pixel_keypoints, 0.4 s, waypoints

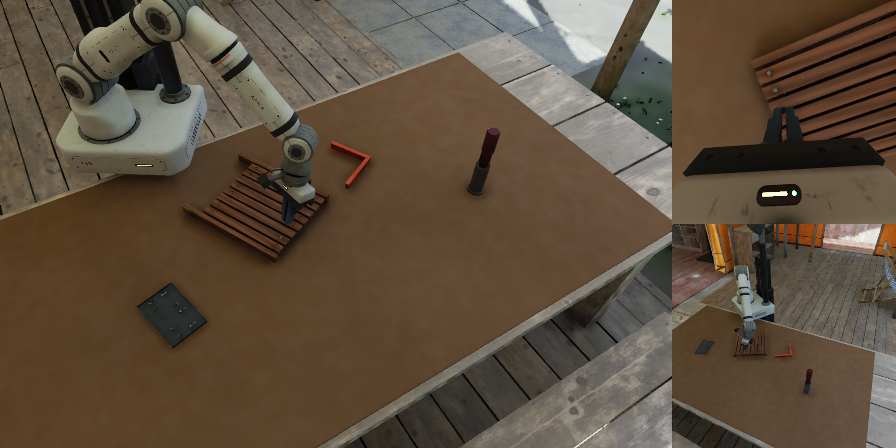R -122 -18 1311, -19 73 66, -66 -59 46, 6. Base. Camera 1849, 1 -62 -78

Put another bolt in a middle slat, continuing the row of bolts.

R470429526461488520457483517 B500500500
